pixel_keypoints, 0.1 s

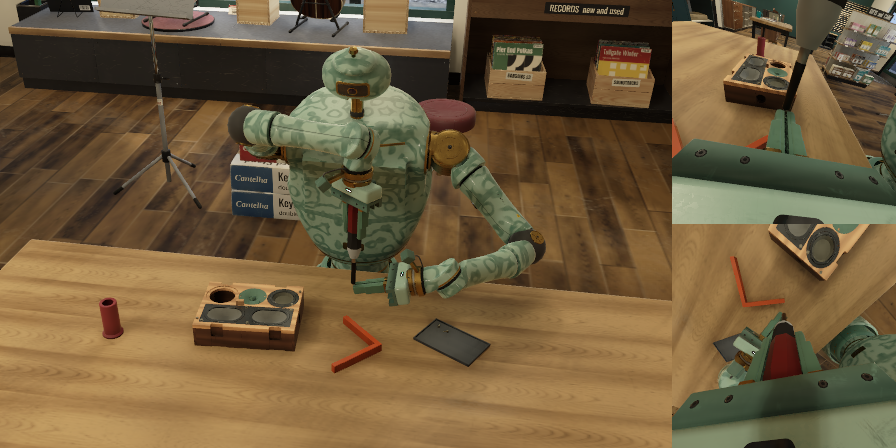R 42 13 1653, -2 87 49, -68 -37 63, 31. L 53 148 1728, -96 12 25, 16 -50 85, 2. Base. Camera 1089, 1 -87 -50

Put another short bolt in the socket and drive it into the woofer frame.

R520434499525512501511500498 L572585500522587502521598499 B500500500
